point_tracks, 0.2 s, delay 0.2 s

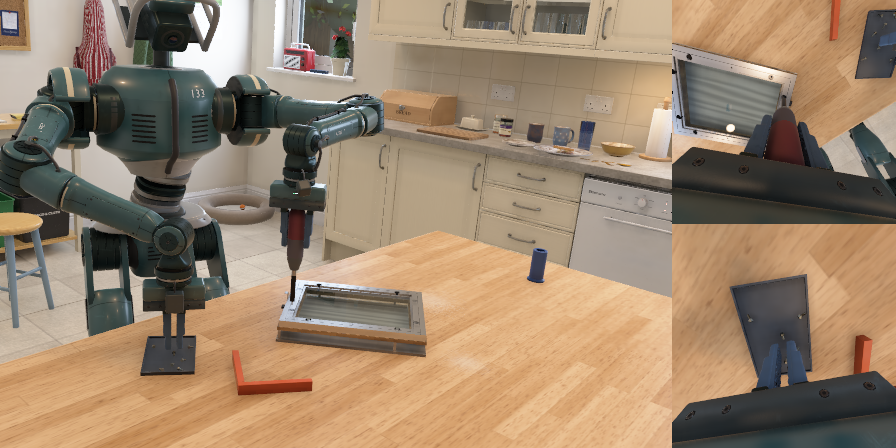R -307 223 1235, -7 96 27, 96 -1 27, 10. L -83 35 1347, -7 96 28, -99 -9 6, 35. Base. Camera 614, 7 -96 -28
0: (173.1, 281.3, 1.203)
1: (164.8, 340.9, 1.231)
2: (181.0, 340.0, 1.239)
10: (298.2, 183.3, 1.314)
11: (281.6, 238.6, 1.348)
12: (308.0, 241.2, 1.345)
base: (0.000, 0.000, 0.000)

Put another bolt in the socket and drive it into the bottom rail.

0: (173.0, 283.0, 1.203)
1: (164.0, 342.6, 1.231)
2: (181.8, 341.6, 1.240)
10: (298.1, 182.7, 1.313)
11: (289.8, 238.8, 1.347)
12: (299.7, 239.8, 1.346)
